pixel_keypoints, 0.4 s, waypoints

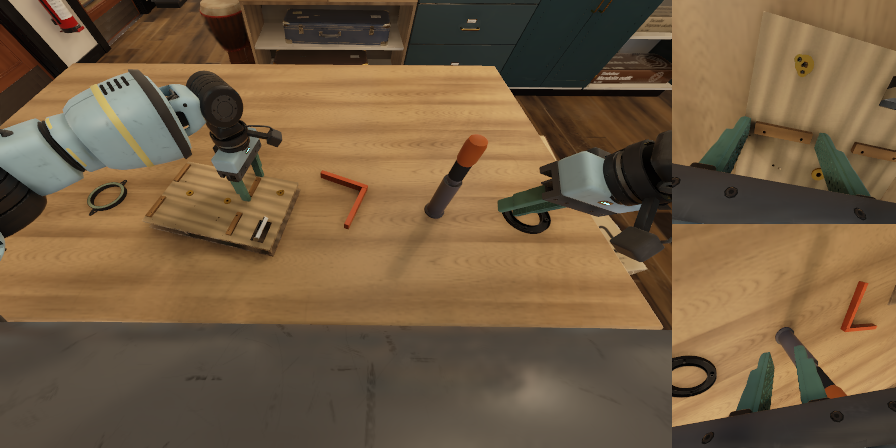R 293 -28 388, -31 19 93, -94 -19 -28, 23. L -204 -97 574, 0 54 84, -22 82 -53, 70. Base. Camera 488, 0 -51 -86

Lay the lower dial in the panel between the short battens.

R778434501 L388363453400450461416409463 B500500500
